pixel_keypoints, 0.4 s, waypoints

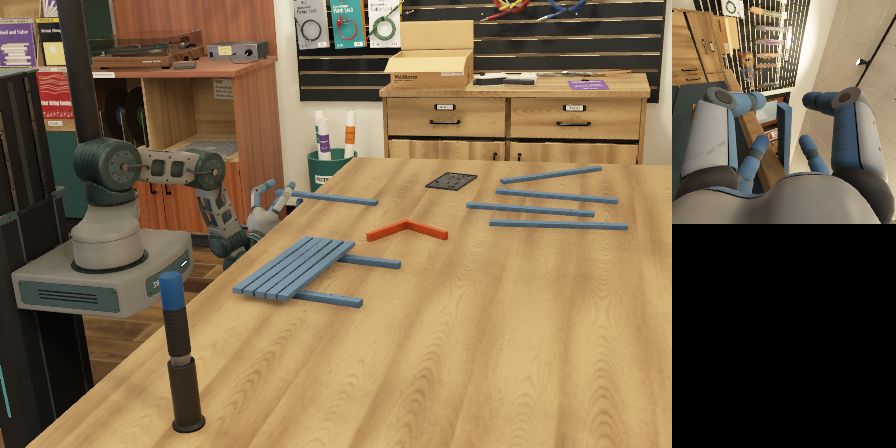R -143 -83 2238, 41 -74 54, 40 -39 -83, 71, tips 0 -45 158, 46 0 158, 0 45 158, -46 0 158. Base. Camera 1400, -5 -94 -32

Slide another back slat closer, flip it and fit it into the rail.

R422476482437471493455439500t500499500i501500500m500502500r499500500 B500500500
